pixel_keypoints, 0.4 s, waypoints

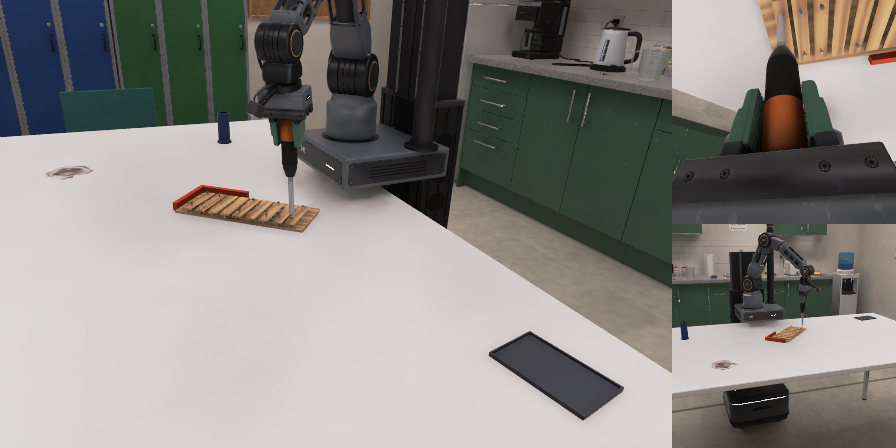R -96 -176 1035, 5 84 54, -96 -11 26, 33. Base. Camera 469, 3 -91 -41

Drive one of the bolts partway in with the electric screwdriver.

R445289503457376507447375499 B500500500
